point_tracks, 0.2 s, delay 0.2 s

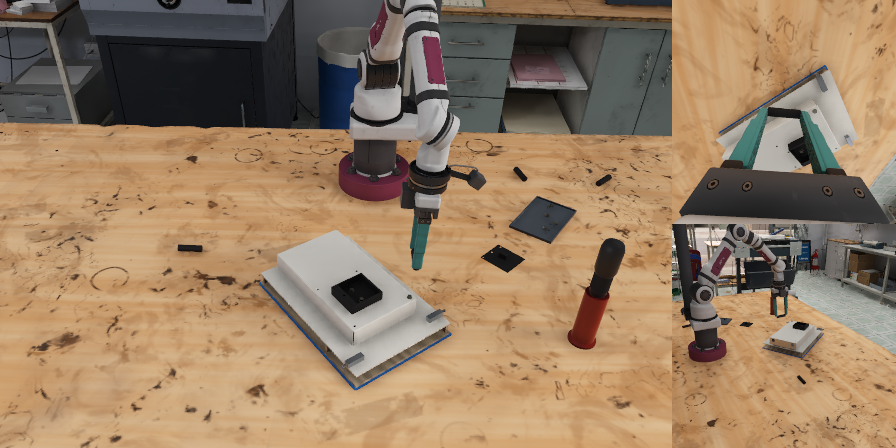R 144 50 1107, -6 83 56, -5 55 -83, 48. Camera 815, 0 -80 -60
0: (424.9, 193.8, 1.040)
1: (414.3, 240.3, 1.135)
2: (416.6, 262.7, 1.079)

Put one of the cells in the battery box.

0: (401.2, 192.4, 1.025)
1: (397.9, 240.9, 1.116)
2: (389.2, 259.2, 1.071)
